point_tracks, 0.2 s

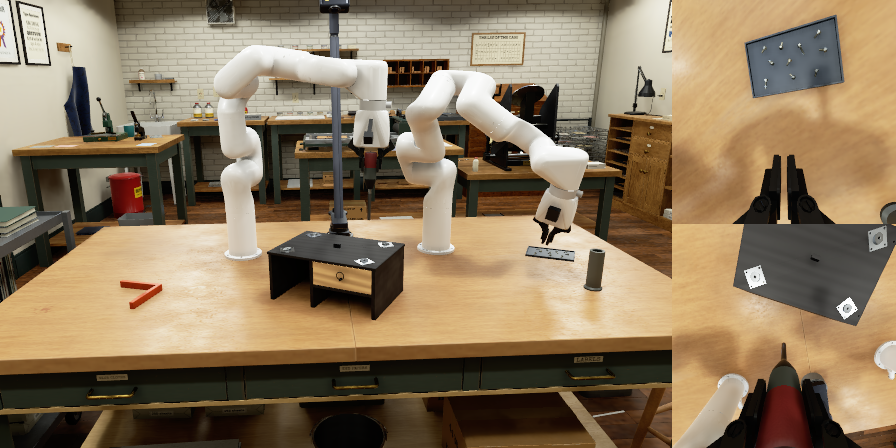R 100 -176 1510, -2 96 27, -99 -6 15, 36. L 645 37 1595, -6 84 54, 82 35 -46, 6. Camera 585, -1 -96 -27
0: (371.2, 119.6, 1.477)
1: (379.3, 162.3, 1.505)
2: (360.1, 161.5, 1.514)
10: (558.2, 201.0, 1.530)
11: (551.1, 236.6, 1.589)
12: (542.6, 233.5, 1.600)

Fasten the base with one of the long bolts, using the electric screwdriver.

0: (371.2, 119.3, 1.476)
1: (373.1, 161.7, 1.508)
2: (366.2, 161.4, 1.511)
10: (555.7, 202.6, 1.573)
11: (554.3, 237.4, 1.628)
12: (544.8, 235.5, 1.640)
